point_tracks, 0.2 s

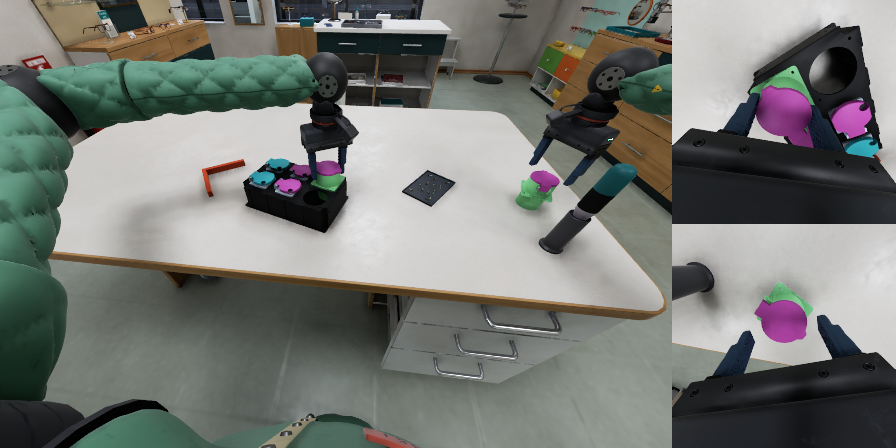R 539 -135 616, 0 70 71, -36 -67 65, 84. L -21 -135 628, 0 70 72, -93 27 -26, 63. Base. Camera 459, 0 -70 -72
0: (585.8, 121.0, 0.530)
1: (571.5, 180.4, 0.581)
2: (532.6, 158.5, 0.650)
10: (325.6, 123.5, 0.542)
11: (311.4, 173.5, 0.617)
12: (341.8, 166.6, 0.639)
base: (0.000, 0.000, 0.000)

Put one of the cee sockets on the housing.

0: (582.4, 125.0, 0.536)
1: (568.6, 183.5, 0.588)
2: (530.3, 161.5, 0.656)
10: (325.5, 123.2, 0.541)
11: (313.2, 172.9, 0.618)
12: (340.1, 166.7, 0.637)
